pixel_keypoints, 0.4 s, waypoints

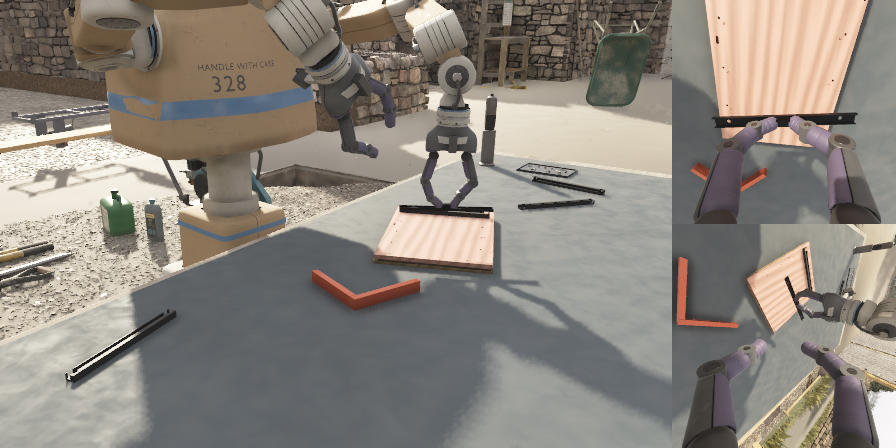R 67 -135 925, 48 50 72, 48 -84 27, 40, tips 0 -28 146, 0 28 146. L 210 -42 1151, -1 94 34, 100 4 -8, 11, tips 0 13 145, 0 -14 146. Base. Camera 1196, 0 -95 -33

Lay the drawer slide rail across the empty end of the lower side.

R506288500535388501550345499t500500500i500500500 L614372500614466500604465499t500469482i500544468 B500501414
